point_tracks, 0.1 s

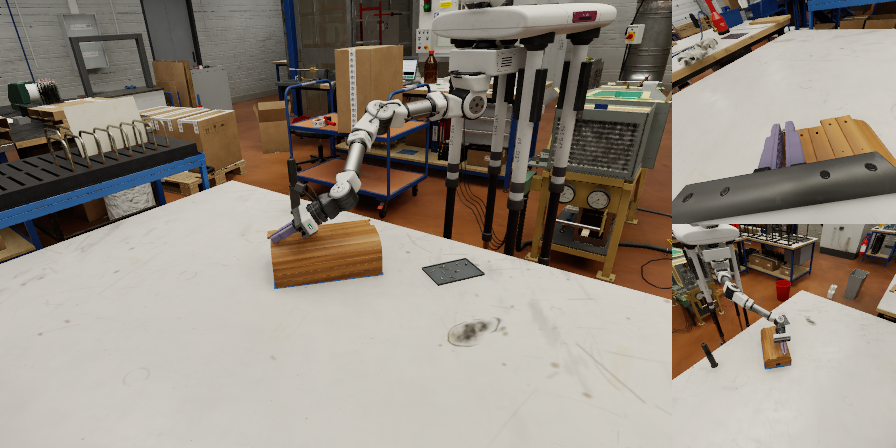R -169 37 1178, -86 51 8, -16 -42 90, 6. Base. Camera 661, -5 -90 -42
0: (311.2, 214.4, 1.168)
1: (274.7, 238.5, 1.166)
2: (274.4, 234.3, 1.190)
base: (0.000, 0.000, 0.000)

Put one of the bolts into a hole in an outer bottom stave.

0: (311.3, 215.5, 1.169)
1: (274.8, 239.0, 1.170)
2: (274.6, 235.8, 1.188)
